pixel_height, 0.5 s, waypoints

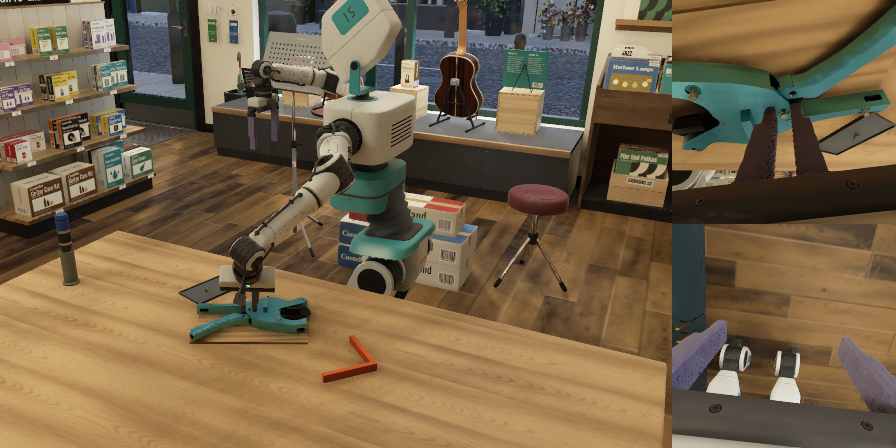R -252 607 2293, 0 100 0, 46 0 89, 128. L -212 817 1461, -8 82 56, -100 -5 -6, 16. Base. Camera 868, 0 37 93, 100 -1 0

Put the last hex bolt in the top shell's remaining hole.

L248300065
